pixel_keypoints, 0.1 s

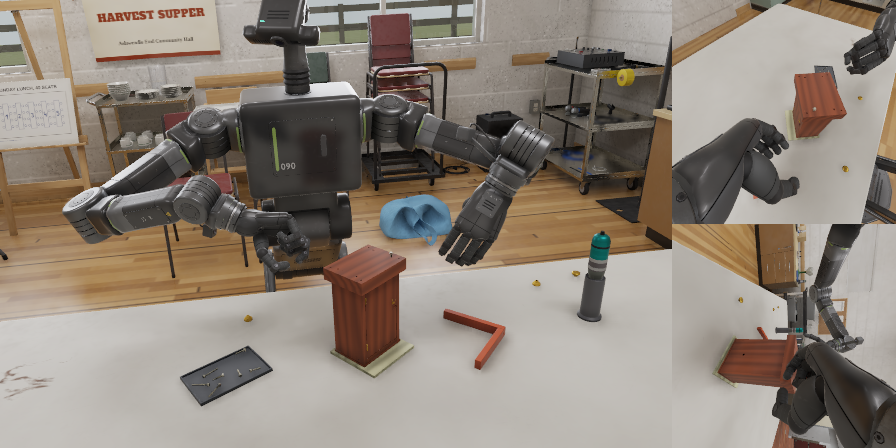R -76 81 995, 52 82 -24, 81 -38 45, 5, tips 17 32 106, 18 61 108, 7 43 74, -10 40 66, -21 39 59. L 222 33 1009, -23 55 81, 48 -66 58, 44, tips 15 -18 124, 21 -76 125, 4 -76 125, -13 -77 122, -28 -79 109. Base. Camera 654, -5 -92 -40

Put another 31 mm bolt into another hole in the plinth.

R412502475430594492444585492t500499500i500501500m500500500r500500500l500500500 L642471500621506502607543498t500500500i500500500m500500500r500500500l500500500 B500500500
